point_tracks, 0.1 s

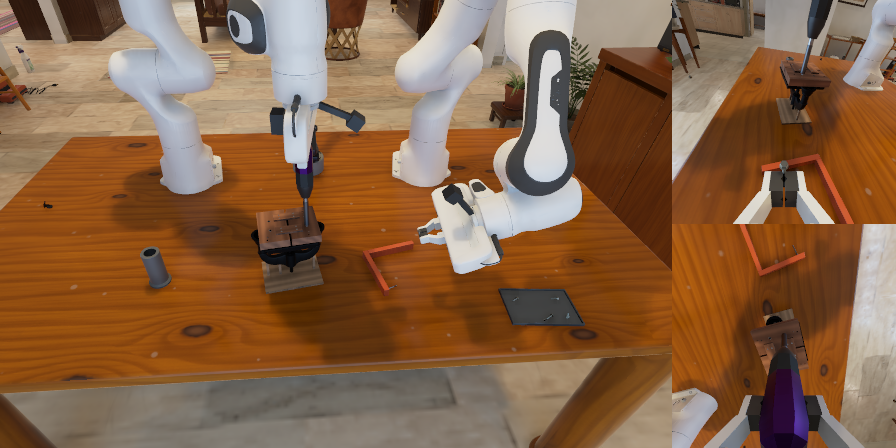R -59 -127 719, -1 78 62, -3 62 -78, 32. L 179 21 794, -94 25 21, -5 -73 68, 2. Camera 669, 1 -78 -63
0: (299.4, 87.7, 0.644)
1: (303.9, 146.5, 0.739)
2: (301.1, 160.4, 0.699)
10: (485.1, 218.2, 0.769)
11: (423.0, 229.5, 0.801)
12: (425.2, 237.5, 0.787)

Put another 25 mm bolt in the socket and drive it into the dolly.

0: (299.3, 89.2, 0.646)
1: (303.6, 148.8, 0.738)
2: (301.3, 160.4, 0.704)
10: (470.7, 218.7, 0.779)
11: (408.9, 224.0, 0.801)
12: (410.4, 231.0, 0.786)
